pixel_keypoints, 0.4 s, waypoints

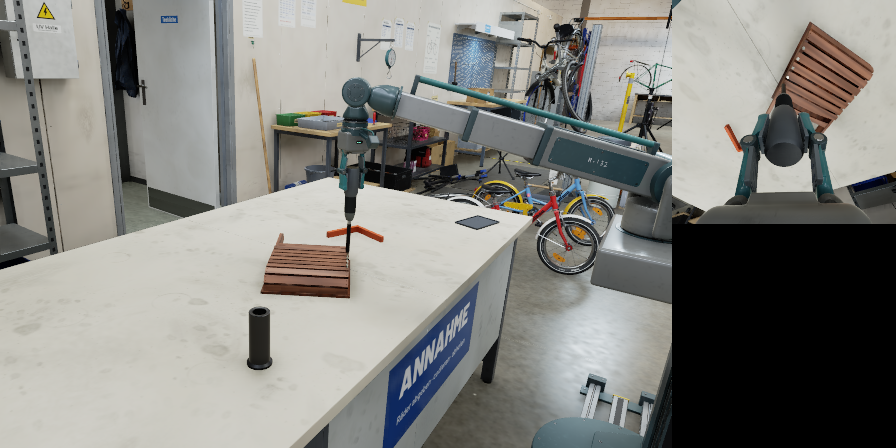R 40 -105 1262, -5 95 30, -88 10 -47, 36. Base. Camera 540, 4 -95 -31

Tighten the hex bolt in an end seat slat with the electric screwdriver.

R517371502522440500506441504 B500500500
